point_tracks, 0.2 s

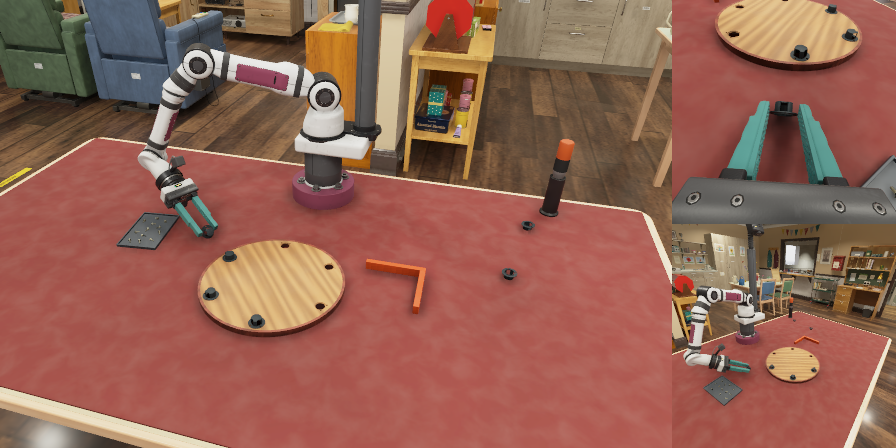R -315 10 1276, 62 73 -28, -71 38 -59, 32. Camera 724, 1 -84 -54
0: (177.9, 191.6, 1.310)
1: (213.9, 222.9, 1.291)
2: (195.3, 231.1, 1.260)

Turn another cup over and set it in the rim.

0: (177.3, 191.9, 1.314)
1: (212.7, 223.4, 1.295)
2: (194.9, 231.3, 1.265)
